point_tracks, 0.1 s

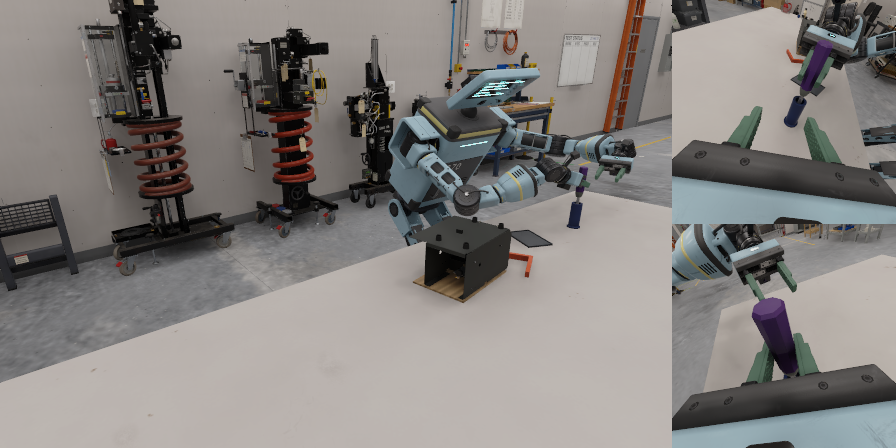R 959 -158 1606, 87 20 46, 39 31 -87, 27. L 1087 -187 1656, -66 61 -44, -68 -23 70, 60. Base. Camera 624, -4 -94 -35
0: (562.5, 174.8, 1.551)
1: (575.9, 181.2, 1.627)
2: (587.0, 183.9, 1.586)
10: (616.8, 160.1, 1.708)
11: (594.9, 175.0, 1.683)
12: (617.5, 178.0, 1.628)
base: (0.000, 0.000, 0.000)

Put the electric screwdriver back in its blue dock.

0: (562.0, 178.4, 1.556)
1: (578.5, 185.4, 1.620)
2: (583.2, 186.5, 1.603)
